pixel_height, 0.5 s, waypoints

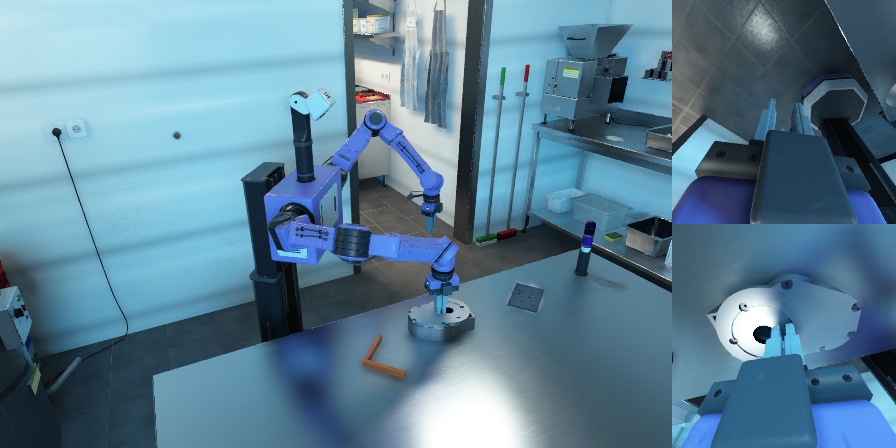R 288 887 1201, 0 100 1, -98 0 -21, 8. L 356 862 1739, 1 100 0, -52 1 -85, 25. Base. Camera 964, -2 43 90, 100 5 0

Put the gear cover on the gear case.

R439307076500500500492 L429226102
